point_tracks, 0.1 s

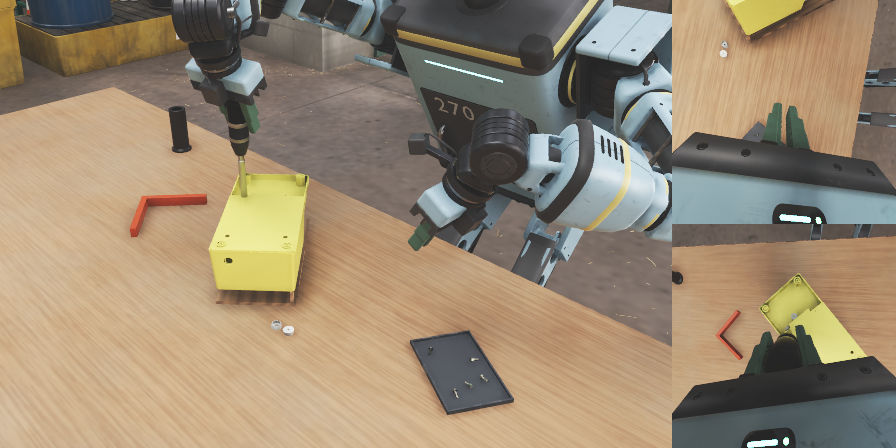R -153 -169 1078, 15 58 80, 87 31 -38, 32. L 124 21 956, -36 56 75, 71 -35 61, 8. Base. Camera 656, 0 -86 -51
0: (220.7, 63.6, 0.981)
1: (228.9, 116.1, 1.088)
2: (254.9, 124.1, 1.068)
10: (461.9, 188.7, 0.866)
11: (426.2, 234.2, 0.964)
12: (413.9, 241.3, 0.947)
base: (0.000, 0.000, 0.000)

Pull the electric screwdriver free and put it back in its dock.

0: (227.5, 65.1, 0.980)
1: (237.8, 120.2, 1.081)
2: (249.1, 122.6, 1.075)
10: (462.0, 188.8, 0.866)
11: (426.3, 234.3, 0.964)
12: (413.7, 241.7, 0.946)
